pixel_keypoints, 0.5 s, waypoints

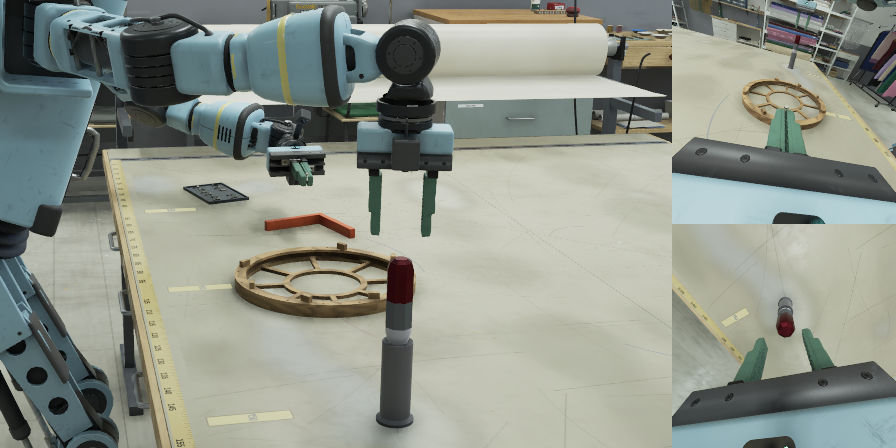R 78 1 1307, -3 96 29, 100 3 -1, 50. L -58 -86 2085, 23 41 -88, -97 5 -23, 2. Base. Camera 620, 2 -96 -28

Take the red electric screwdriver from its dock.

R569357500536501500593504500 L457399499466432500474433499
